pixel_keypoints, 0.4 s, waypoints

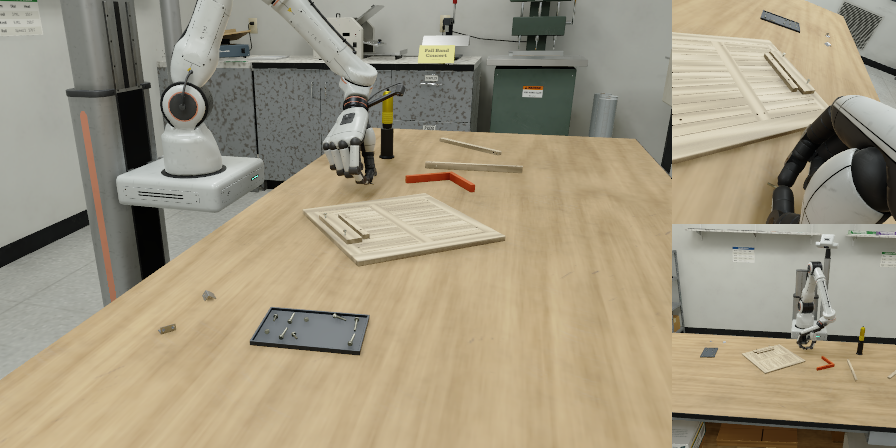R 75 -96 1385, 23 95 19, -44 28 -85, 0, tips 25 55 154, 26 76 156, 9 62 97, -14 58 86, -30 57 78. Base. Camera 1167, -1 -94 -34

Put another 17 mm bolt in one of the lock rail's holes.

R519366499531437499528439499t500501499i500498499m500500501r500500500l500500500
